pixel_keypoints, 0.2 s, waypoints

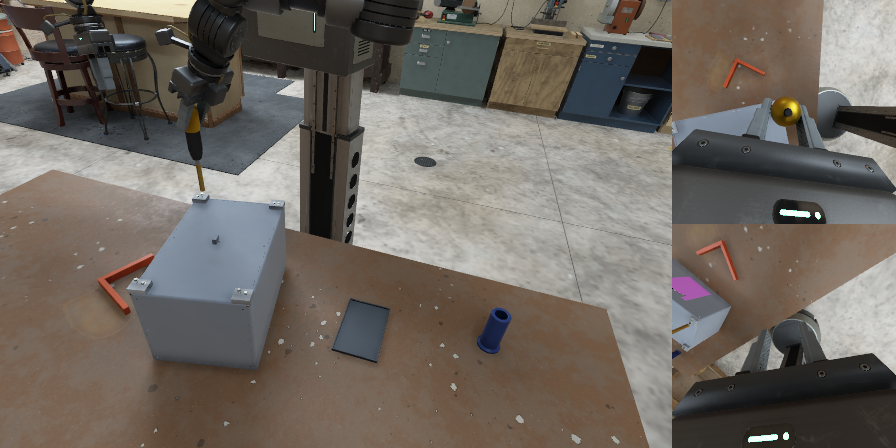R -584 -354 984, 8 91 41, -74 -22 63, 39. L -291 -208 779, -47 57 68, 47 -49 73, 34. Base. Camera 678, 5 -81 -58

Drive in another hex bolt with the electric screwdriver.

R255213500 L369272500358343484351348516 B500500500
